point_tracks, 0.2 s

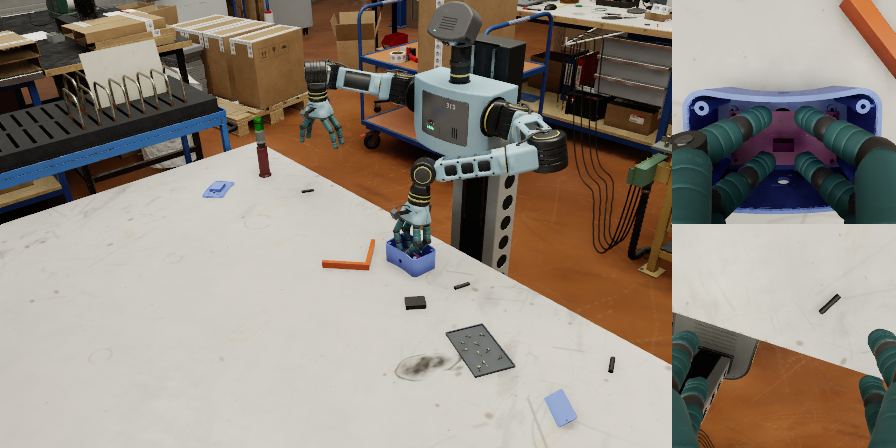R -47 -272 1875, 6 86 51, -84 -23 49, 112, tips 19 -64 131, 19 64 131, -19 64 131, -19 -64 131. L 200 66 1591, -13 91 39, -59 -39 71, 14, tips 19 14 131, 19 -16 131, -19 -14 131, -19 16 131. Base. Camera 929, -6 -86 -51
0: (317.5, 102.7, 1.814)
1: (337.7, 141.9, 1.842)
2: (303.8, 135.5, 1.907)
3: (0.019, -0.064, 0.131)
4: (0.019, 0.064, 0.131)
5: (-0.019, 0.064, 0.131)
6: (-0.019, -0.064, 0.131)
10: (416.2, 206.5, 1.544)
11: (404.0, 244.4, 1.603)
12: (412.4, 249.6, 1.579)
13: (0.019, 0.014, 0.131)
14: (0.019, -0.016, 0.131)
15: (-0.019, -0.014, 0.131)
16: (-0.019, 0.016, 0.131)
base: (0.000, 0.000, 0.000)

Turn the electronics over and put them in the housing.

0: (317.5, 102.7, 1.814)
1: (337.7, 141.9, 1.842)
2: (303.7, 135.5, 1.907)
3: (0.019, -0.065, 0.131)
10: (410.5, 208.3, 1.534)
11: (405.8, 244.8, 1.604)
12: (412.6, 248.9, 1.585)
13: (0.019, 0.012, 0.131)
14: (0.019, -0.013, 0.131)
15: (-0.019, -0.011, 0.131)
16: (-0.019, 0.013, 0.131)
